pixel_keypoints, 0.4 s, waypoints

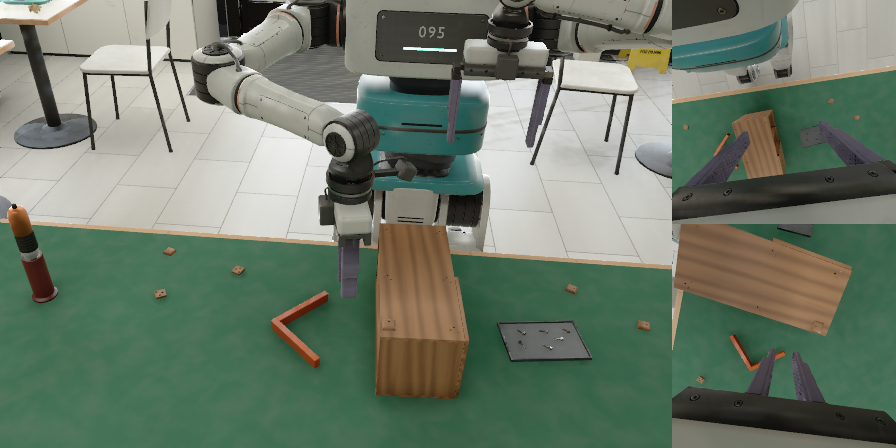R 18 93 970, -1 82 57, 11 56 -82, 30. L 275 -155 1073, -1 82 57, 99 7 -7, 128. Base. Camera 813, 1 -82 -57

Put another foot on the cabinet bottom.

R436457598434528592445557592 L664272500694372500611365500 B500500500
